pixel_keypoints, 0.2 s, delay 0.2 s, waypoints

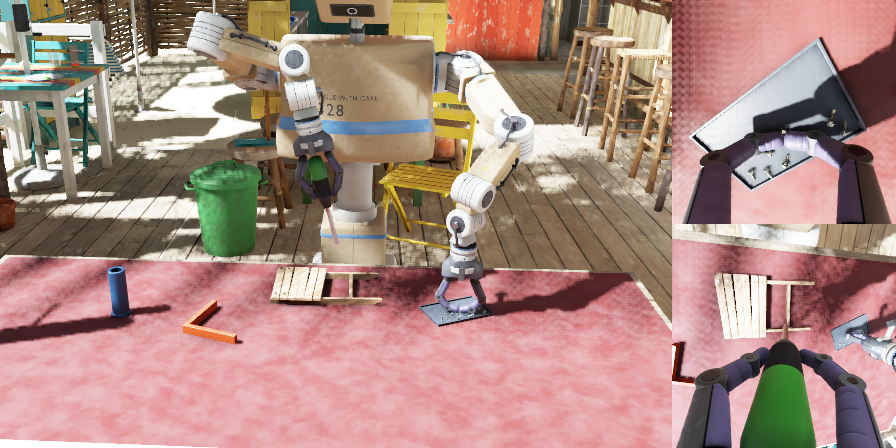R -29 -75 1687, 20 91 35, 98 -17 -13, 28, tips 0 -22 146, 0 22 146. L 290 211 1699, 0 93 37, 98 8 -18, 0, tips 0 8 129, 0 -7 130. Base. Camera 828, 0 -93 -37

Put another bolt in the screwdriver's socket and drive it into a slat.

R477377500480451499494448500t500526488i500461479 L625557498625626498617625498t500493496i500509495 B500501500
